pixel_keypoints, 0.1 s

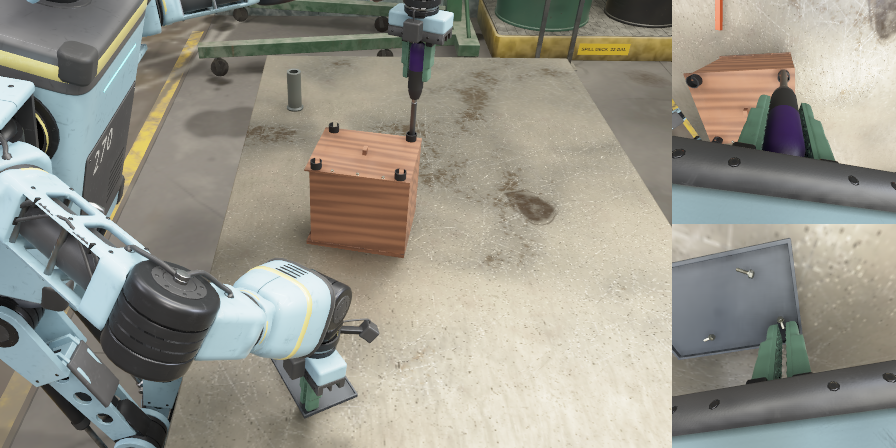R -42 278 1064, -9 82 56, 50 52 -69, 7. L 157 -295 1302, 0 79 61, 87 29 -39, 30. Base. Camera 881, 0 -80 -60

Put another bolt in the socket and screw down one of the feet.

R480679501469750503478771500 L584187503584279507575276498 B500500500
